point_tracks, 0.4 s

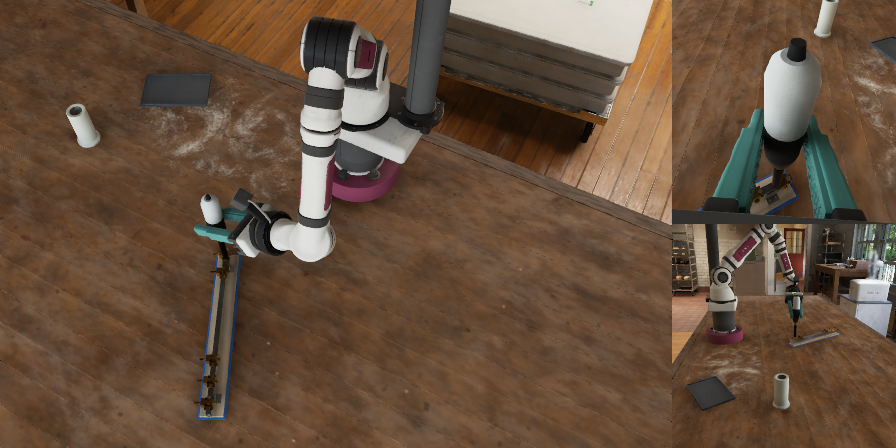R -216 -4 1138, -75 -11 65, 51 -72 46, 30. Camera 1848, -1 -55 -84
0: (255.6, 228.8, 1.059)
1: (199.4, 231.1, 1.126)
2: (216.9, 210.1, 1.149)

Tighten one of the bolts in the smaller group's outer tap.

0: (255.4, 230.8, 1.063)
1: (204.5, 226.3, 1.136)
2: (211.5, 217.9, 1.145)
